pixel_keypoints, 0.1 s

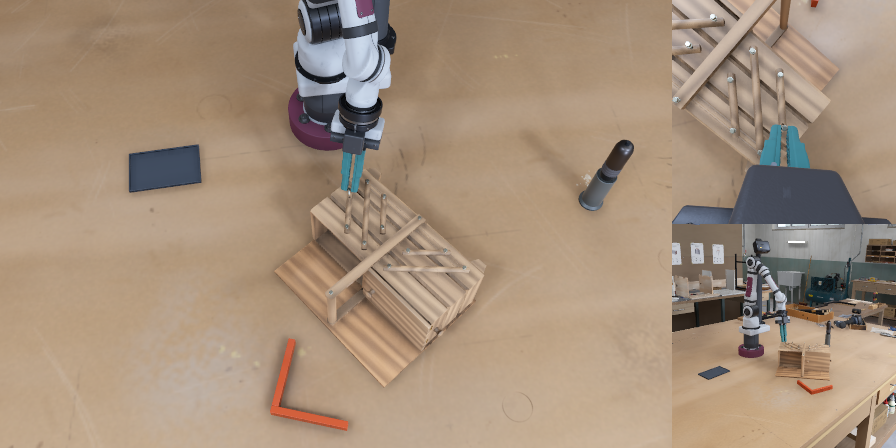R 25 -71 1109, -8 70 71, -98 -20 9, 6. Camera 1090, -1 -49 -87

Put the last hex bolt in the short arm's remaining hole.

R520357501519442501508437501
